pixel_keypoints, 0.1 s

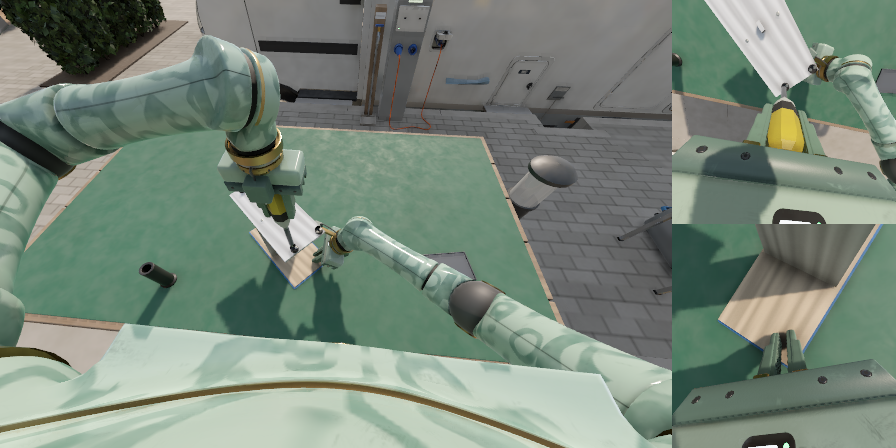R -61 107 716, -57 40 71, 9 -84 54, 9. L -103 -25 407, 0 54 84, 100 7 -5, 33. Base. Head 5 57. Camera 679, 0 -55 -84

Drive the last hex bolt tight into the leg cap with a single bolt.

R502530501479557498481541505 L424410513448486511438484507 B500500500
